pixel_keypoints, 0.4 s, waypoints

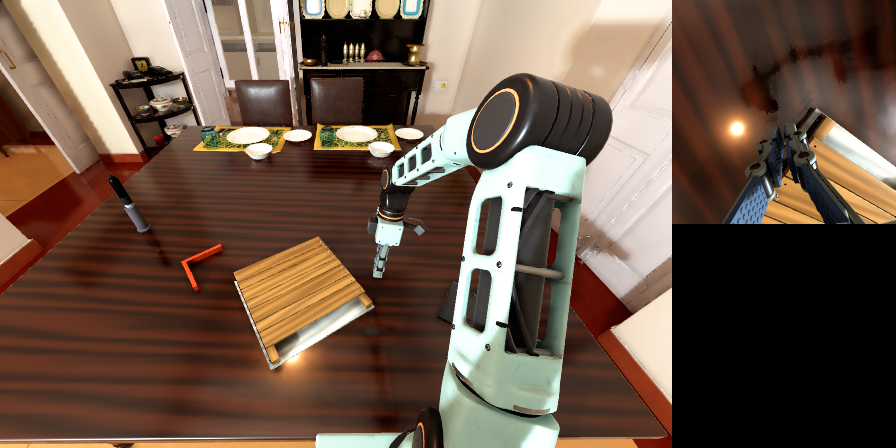R 123 133 763, -8 85 52, -10 52 -85, 6. Base. Camera 688, 0 -76 -66

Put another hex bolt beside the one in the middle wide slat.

R534515510517553515517560528 B500500500
